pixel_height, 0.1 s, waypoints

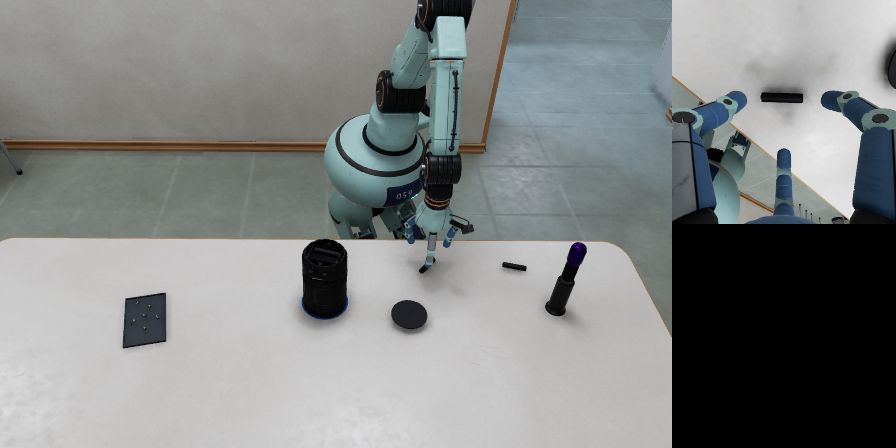R 249 1039 1080, 0 100 0, -92 0 -38, 85, tips 0 -51 147, 44 25 147, -44 25 146. Base. Camera 1109, 1 66 75, 100 -1 0

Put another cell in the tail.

R426260035499504500449t500513497i484491496m516490496 B500499500
